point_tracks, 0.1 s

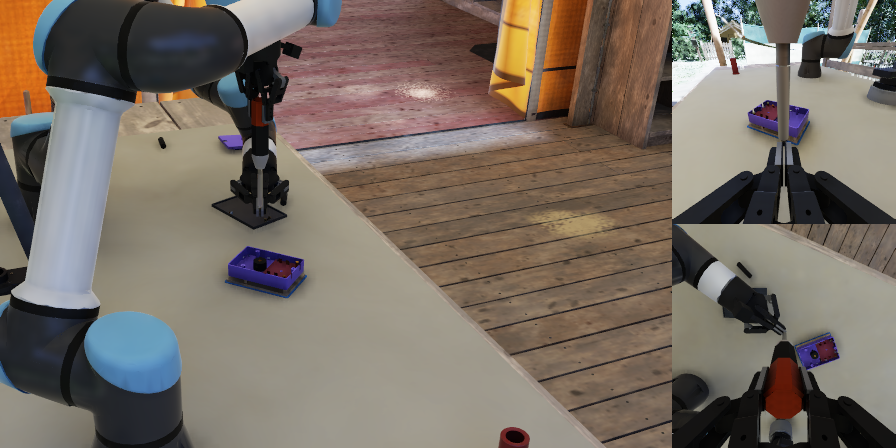R -145 -223 1698, -4 88 46, 71 35 -61, 32. L -157 -38 1821, 7 68 -73, -100 0 -9, 2. Camera 876, 4 -89 -45
0: (259.6, 45.7, 1.643)
1: (250.5, 103.0, 1.714)
2: (268.4, 110.5, 1.682)
10: (258.6, 167.9, 1.909)
11: (253.6, 204.6, 1.820)
12: (264.1, 204.6, 1.821)

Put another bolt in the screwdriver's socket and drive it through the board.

0: (259.6, 45.8, 1.642)
1: (252.2, 103.8, 1.711)
2: (266.8, 109.9, 1.685)
10: (258.6, 167.9, 1.909)
11: (254.0, 204.6, 1.820)
12: (263.7, 204.6, 1.821)
